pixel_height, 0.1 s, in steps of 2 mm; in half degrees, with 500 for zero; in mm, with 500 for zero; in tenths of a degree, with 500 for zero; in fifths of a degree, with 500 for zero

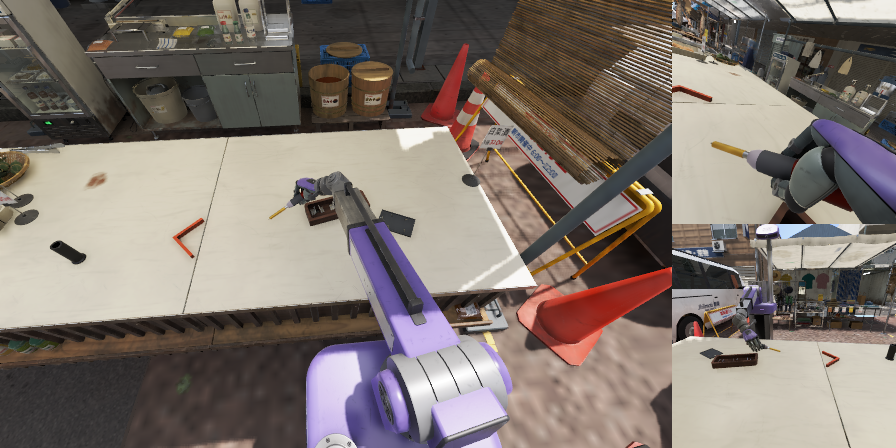R -149 788 692, -40 92 -5, -62 -23 75, 12, tips 14 33 121, 21 62 123, 4 58 122, -12 57 120, -27 59 108. Base. Head -5 54. Camera 1653, 0 81 59, 100 0 0

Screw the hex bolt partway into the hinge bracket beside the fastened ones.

R304190446508490484488t504513495i499492498m500500500r500500500l500501500 B500500500
